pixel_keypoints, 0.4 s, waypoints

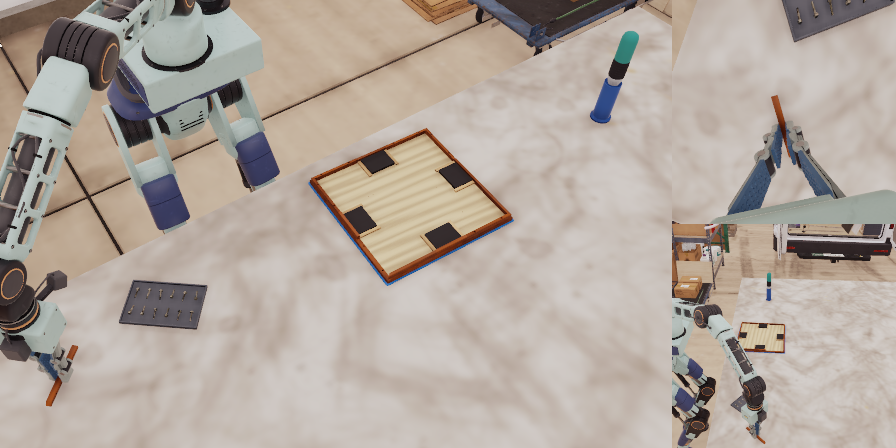R -476 251 1165, 1 63 78, 99 12 -11, 9. Base. Camera 1099, -1 -63 -78

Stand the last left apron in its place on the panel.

R282584524294641521306640525 B500500500
